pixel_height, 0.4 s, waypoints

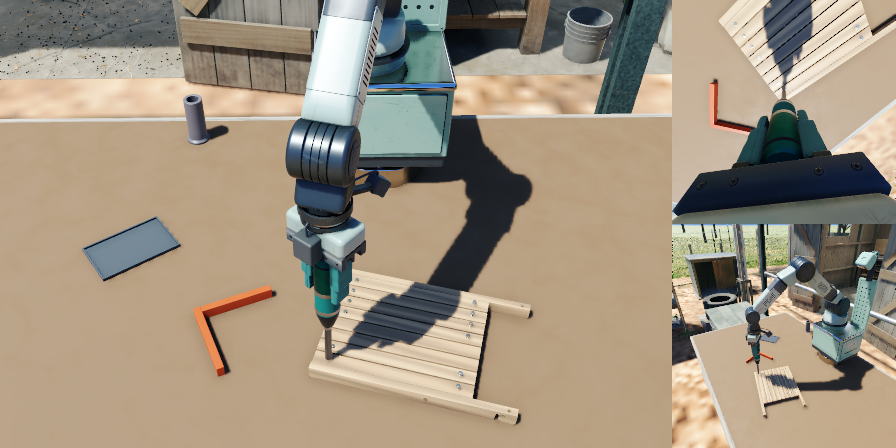R -16 727 682, 0 100 0, 76 0 -65, 37. Camera 915, 0 67 74, 100 0 0

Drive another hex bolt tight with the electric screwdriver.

R326285183499500500463
